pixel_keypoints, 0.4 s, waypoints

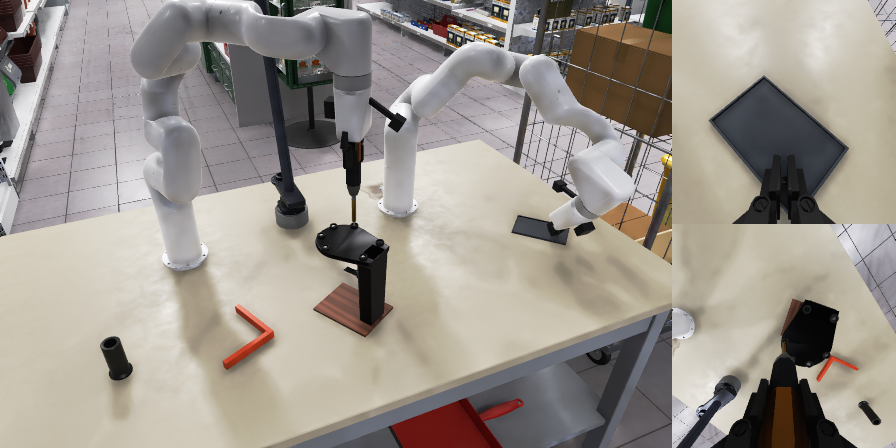R 37 -147 1078, 3 83 56, -33 54 -78, 30. L 620 11 1432, -14 38 91, 96 -19 23, 6. Camera 856, -3 -83 -55

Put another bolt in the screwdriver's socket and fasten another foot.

R515313500519389497514401504 L749470512718498504715502502
